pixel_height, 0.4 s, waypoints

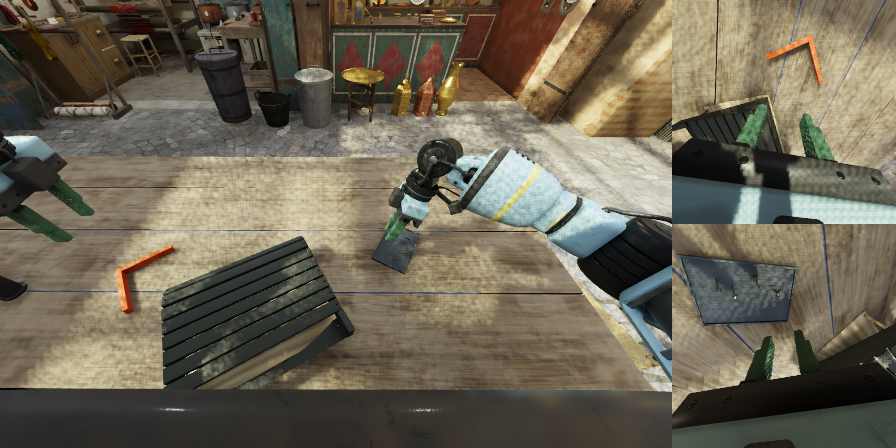R 137 444 343, -31 94 -16, -15 -22 -96, 28. L -437 281 240, 0 100 0, -6 0 100, 46. Base. Head 0 50. Camera 537, 0 77 64, 100 0 0

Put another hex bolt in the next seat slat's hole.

R408232058513524463500 L070221256 E500500
